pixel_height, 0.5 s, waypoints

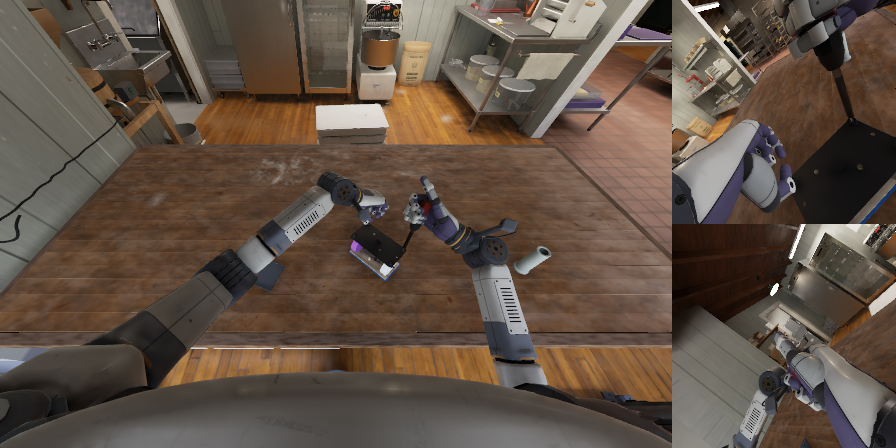R 155 391 351, -98 -19 -10, -7 -16 98, 0, tips 68 94 80, 21 40 74, 5 33 60, -12 30 57, -27 40 69. L 123 566 461, 15 99 1, -85 14 -51, 2, tips 18 -34 107, 18 -60 108, 7 -43 75, -10 -40 66, -21 -39 59. Base. Head 0 52. Camera 697, 0 79 61, 100 0 0

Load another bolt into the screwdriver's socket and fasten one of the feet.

R401209299500500500500t497502500i500501498m500502497r500501498l500501499 L373218131t500500500i500500500m500500500r500500500l500500500 B500500500 E500500
